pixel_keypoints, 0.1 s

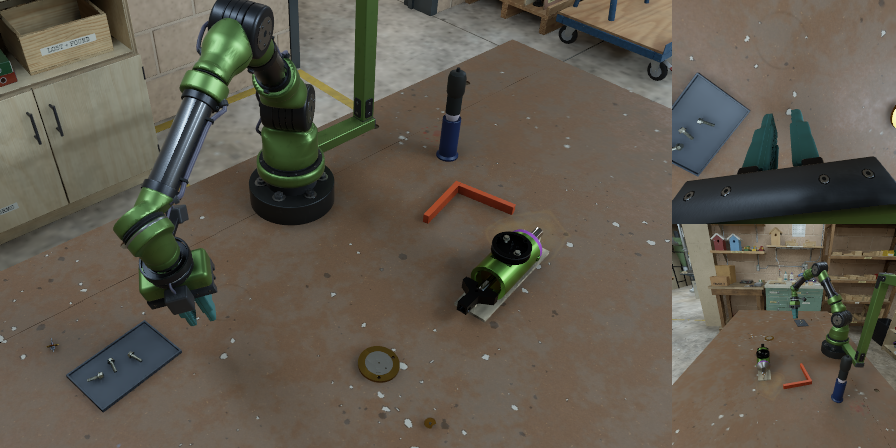R -203 132 1029, 16 58 80, 97 -26 -1, 19. Camera 871, 0 -76 -65

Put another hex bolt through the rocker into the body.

R308575504316643501341631508
